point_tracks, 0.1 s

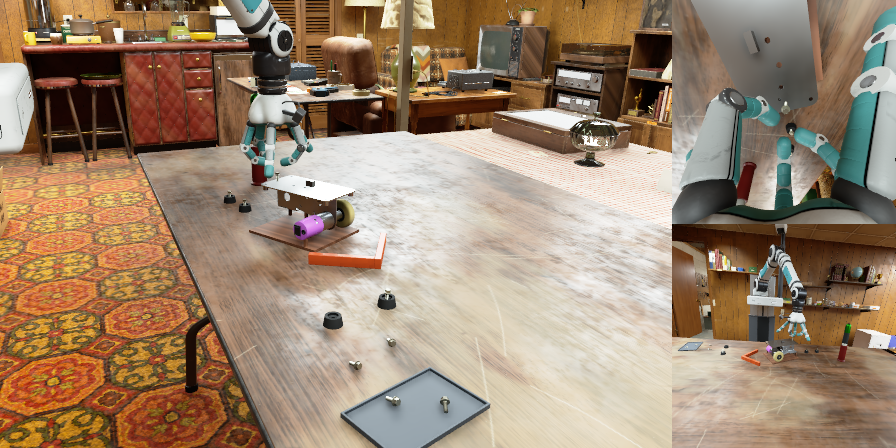R -129 -125 1231, -1 94 35, -95 -11 28, 26, tips 0 -21 133, 113 -36 129, 12 17 132, -12 17 133, -113 -37 129. Base. Camera 437, 0 -94 -35
0: (271.9, 106.4, 1.189)
1: (283.8, 164.7, 1.224)
2: (263.5, 162.9, 1.237)
3: (0.000, -0.021, 0.133)
4: (0.113, -0.036, 0.129)
5: (0.012, 0.017, 0.132)
6: (-0.012, 0.017, 0.133)
7: (-0.113, -0.037, 0.129)
base: (0.000, 0.000, 0.000)

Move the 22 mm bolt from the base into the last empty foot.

0: (272.5, 107.9, 1.186)
1: (284.4, 166.3, 1.221)
2: (264.0, 164.5, 1.234)
4: (0.112, -0.037, 0.130)
base: (0.000, 0.000, -0.001)
